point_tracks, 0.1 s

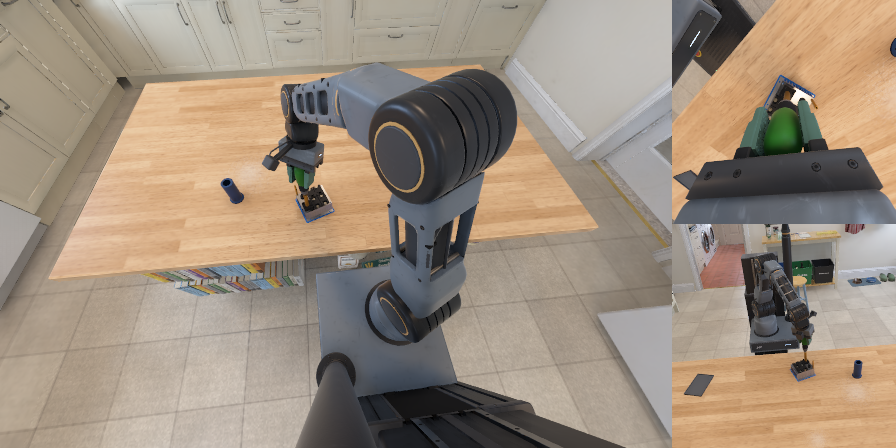R -92 -121 597, -12 67 74, -91 -37 19, 34. Base. Camera 654, 0 -47 -88
0: (300.7, 134.4, 0.508)
1: (309.6, 180.9, 0.591)
2: (291.6, 174.2, 0.602)
base: (0.000, 0.000, 0.000)

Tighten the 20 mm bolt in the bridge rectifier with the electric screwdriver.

0: (300.6, 133.8, 0.508)
1: (303.8, 178.3, 0.594)
2: (297.2, 175.8, 0.598)
base: (0.000, 0.000, -0.001)
